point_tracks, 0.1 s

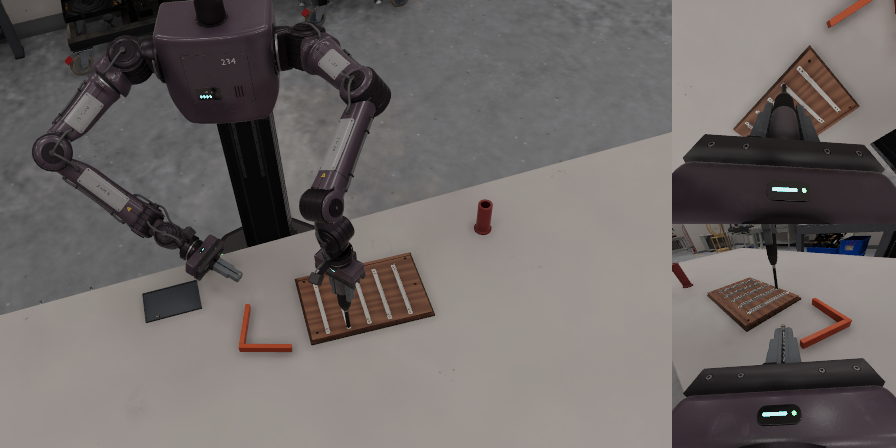R -256 133 1895, 86 49 -14, -48 68 -55, 2. L 17 160 1737, 9 68 73, -78 -41 47, 31. Base. Camera 2324, -7 -66 -75
0: (196.5, 251.5, 1.911)
1: (237.8, 271.6, 1.901)
2: (233.2, 277.7, 1.889)
10: (337.6, 258.3, 1.649)
11: (333.6, 286.1, 1.749)
12: (350.8, 296.0, 1.724)
base: (0.000, 0.000, 0.000)

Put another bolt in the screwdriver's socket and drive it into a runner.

0: (196.6, 251.5, 1.911)
1: (237.7, 271.9, 1.900)
2: (233.3, 277.6, 1.889)
10: (330.0, 256.4, 1.659)
11: (335.0, 288.2, 1.748)
12: (341.6, 291.7, 1.738)
